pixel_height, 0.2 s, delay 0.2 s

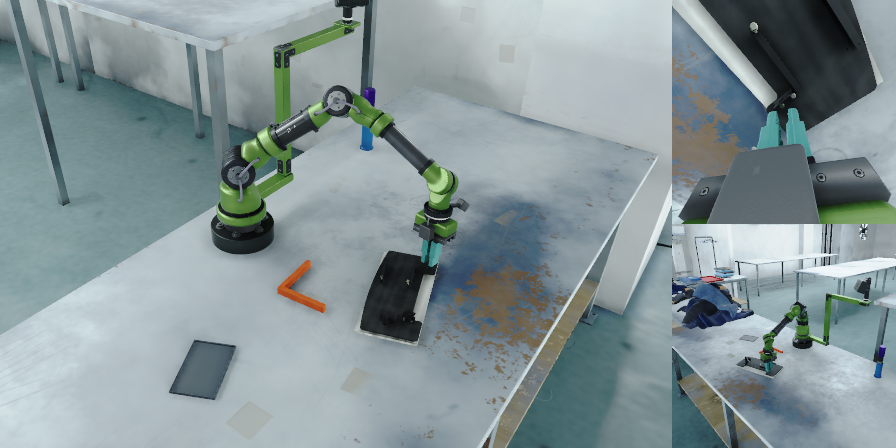R 264 958 1255, -3 100 -4, -72 1 69, 12. Camera 1005, 2 56 83, 100 -3 0

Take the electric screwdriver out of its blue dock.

R430255057500500500520
